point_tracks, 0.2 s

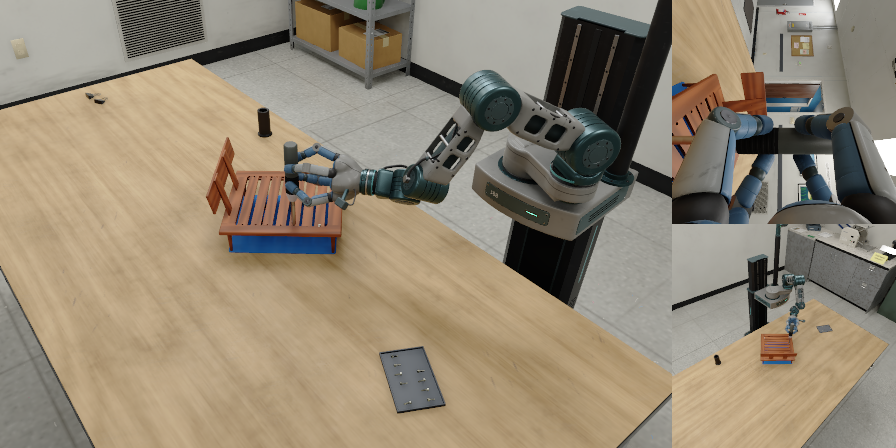R -96 -119 1399, -97 -14 19, 17 -98 11, 41, tips 0 -31 156, 30 0 157, 0 30 157, -30 0 156. Base. Camera 1746, 0 -79 -61
0: (344.3, 178.1, 1.377)
1: (291.3, 184.4, 1.396)
2: (295.9, 158.6, 1.403)
3: (0.000, -0.031, 0.156)
4: (0.030, 0.000, 0.157)
5: (0.000, 0.030, 0.157)
6: (-0.030, 0.000, 0.156)
base: (0.000, 0.000, 0.000)

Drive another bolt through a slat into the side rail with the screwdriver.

0: (344.3, 178.8, 1.378)
1: (291.9, 182.1, 1.398)
2: (295.3, 162.4, 1.403)
3: (0.001, -0.011, 0.147)
4: (-0.011, 0.008, 0.131)
5: (0.010, -0.012, 0.129)
6: (-0.001, 0.009, 0.141)
